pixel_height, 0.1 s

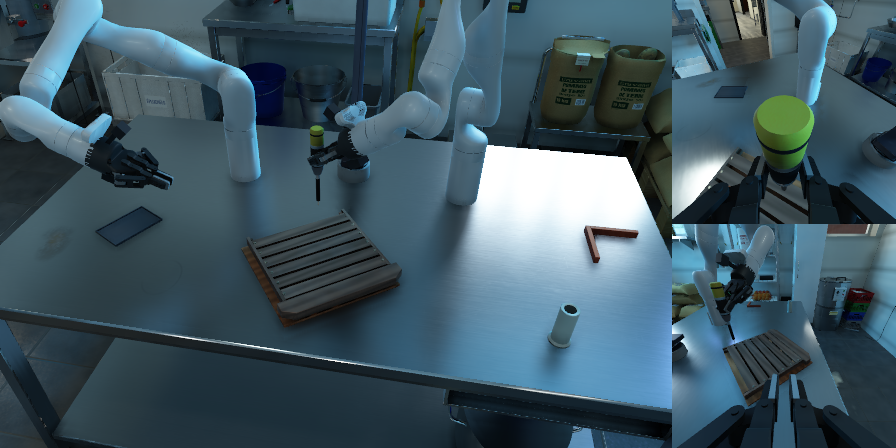R -382 639 984, 91 38 -17, -19 0 -98, 11. L -37 660 1114, -65 59 49, 61 2 79, 31. Camera 914, 0 61 79, 100 0 0

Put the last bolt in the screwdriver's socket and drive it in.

R159178275500500500500 L336155237501512499469
